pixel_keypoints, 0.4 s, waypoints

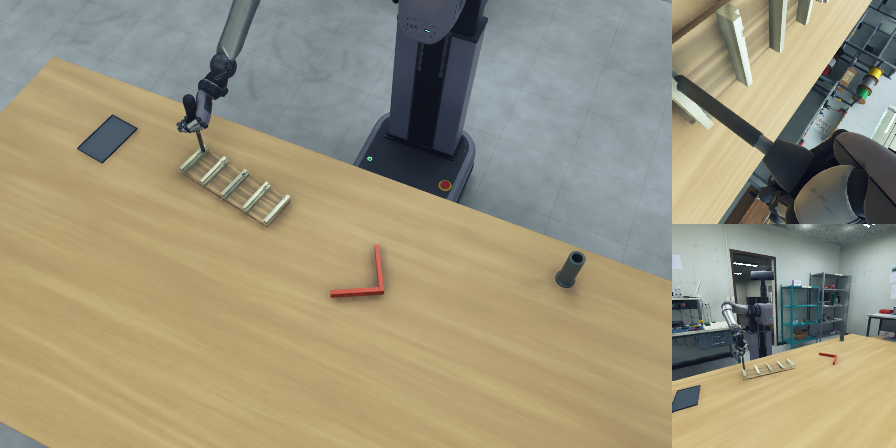R -408 -248 1838, -86 47 21, 35 83 -43, 0, tips 11 38 101, 18 36 103, 4 29 97, -9 34 66. Base. Camera 1552, -1 -53 -85

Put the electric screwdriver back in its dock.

R386336492346361494348371496t503517493i494482488m499499498r500500490 B500500500
